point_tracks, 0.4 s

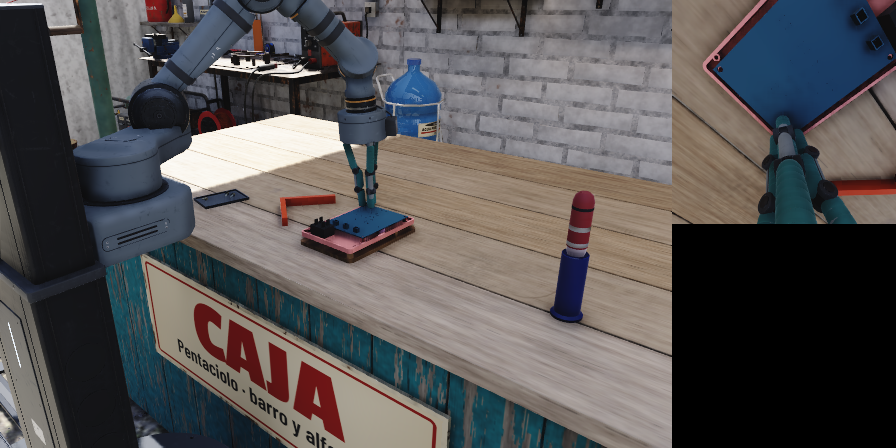R 71 -52 1252, 9 92 38, -66 34 -67, 12. Base. Camera 1242, -2 -92 -38
0: (363.2, 146.0, 1.207)
1: (371.9, 197.1, 1.262)
2: (362.8, 201.7, 1.241)
base: (0.000, 0.000, 0.000)

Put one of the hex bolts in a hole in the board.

0: (362.7, 145.8, 1.213)
1: (371.7, 199.3, 1.253)
2: (359.6, 200.5, 1.251)
